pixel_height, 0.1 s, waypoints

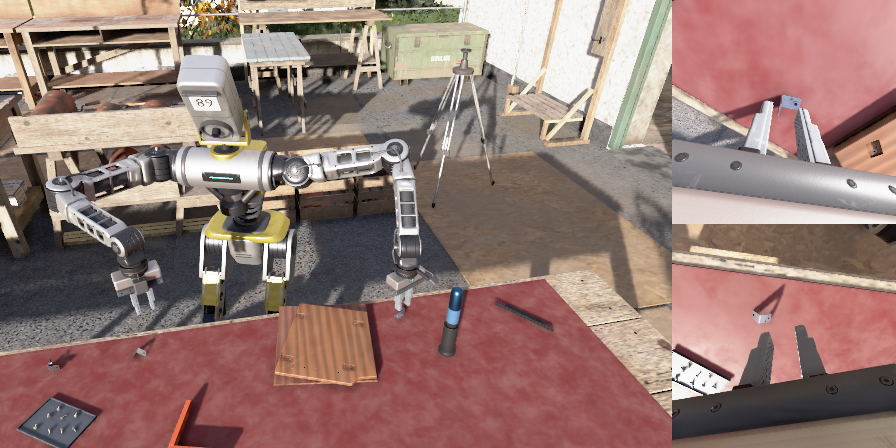R -504 863 953, 0 100 0, 85 0 53, 26. L 203 959 1075, 0 100 1, -80 1 -60, 26. Base. Camera 1005, 0 53 85, 100 0 0

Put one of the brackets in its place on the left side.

R144305142 L402305034500499500500 B500500500
